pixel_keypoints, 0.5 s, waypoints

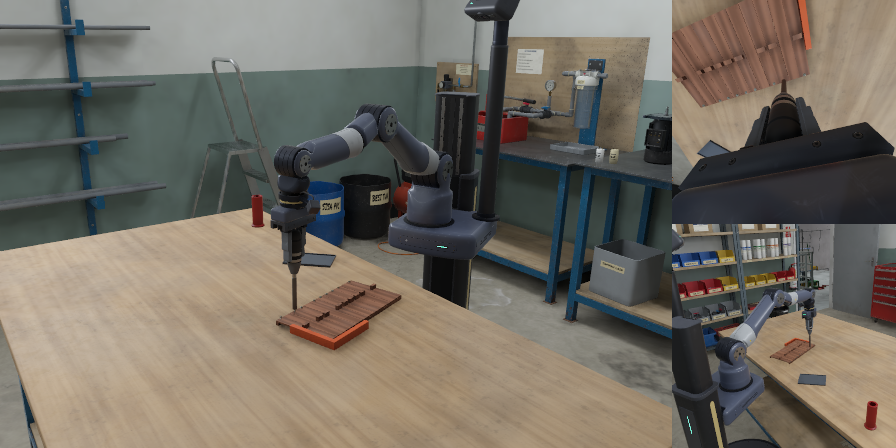R -100 71 1431, -1 95 31, -60 24 -76, 35. Base. Camera 660, 0 -95 -30

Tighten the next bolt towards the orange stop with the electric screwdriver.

R457474502460544492455547511 B500500500
